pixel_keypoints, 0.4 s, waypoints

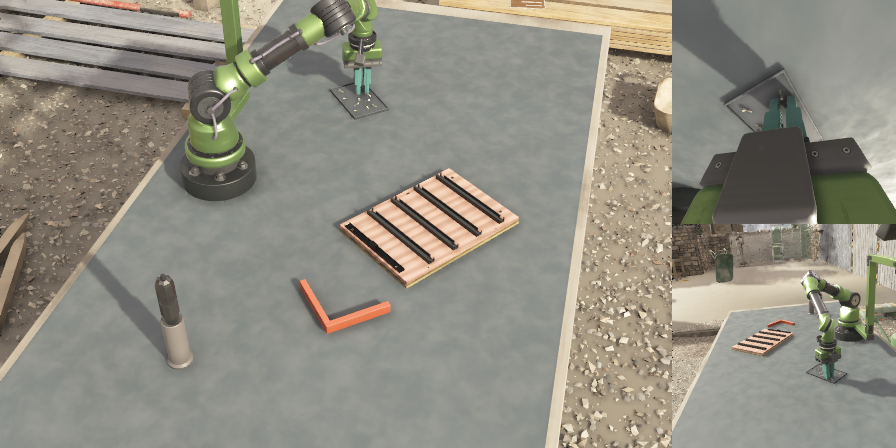R 66 -349 2190, 1 75 66, 99 -8 7, 11. Camera 1203, -2 -75 -66

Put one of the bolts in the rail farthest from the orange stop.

R525232500520295500529294499
